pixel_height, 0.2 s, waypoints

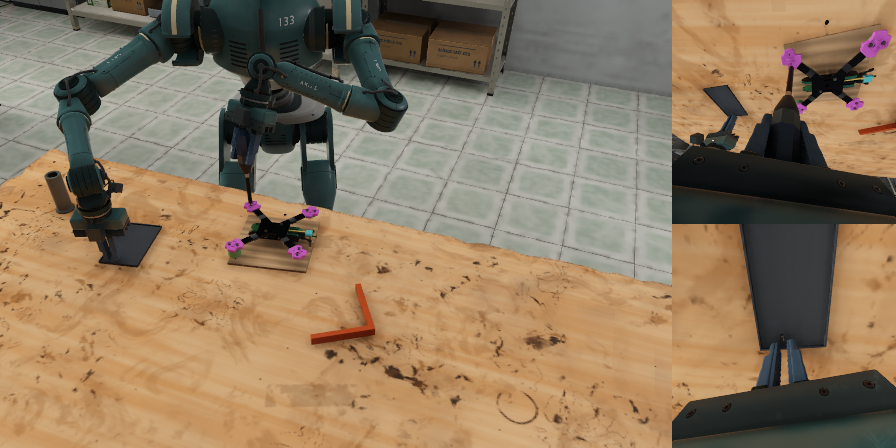R -518 878 958, 1 100 0, 100 -1 2, 10. L -215 701 1098, -25 90 -37, 83 0 -55, 34. Base. Camera 905, 0 63 77, 100 0 0

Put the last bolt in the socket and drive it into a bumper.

R112253025500501500500 L242155205500500500466 B500500500
